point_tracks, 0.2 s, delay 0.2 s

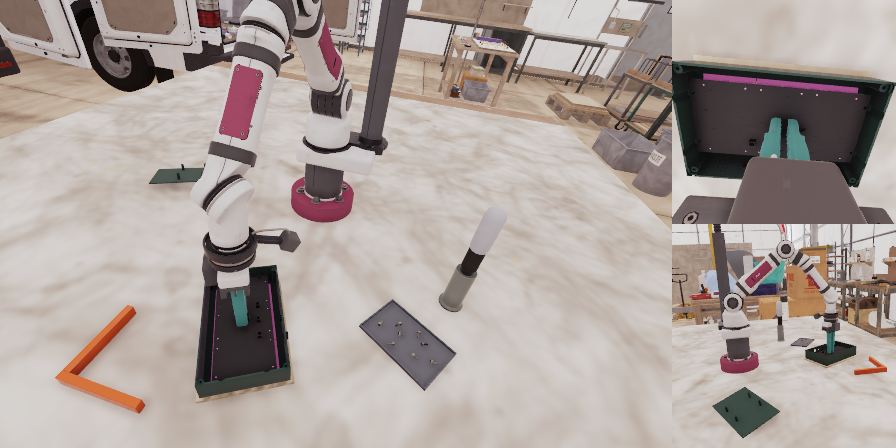R -158 153 520, -10 78 62, -24 -62 74, 7. Camera 1258, 10 -78 -62
0: (233.3, 264.2, 0.445)
1: (240.8, 320.7, 0.510)
2: (240.6, 307.2, 0.530)

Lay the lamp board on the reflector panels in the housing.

0: (235.2, 263.8, 0.448)
1: (242.4, 318.4, 0.514)
2: (242.2, 308.5, 0.529)
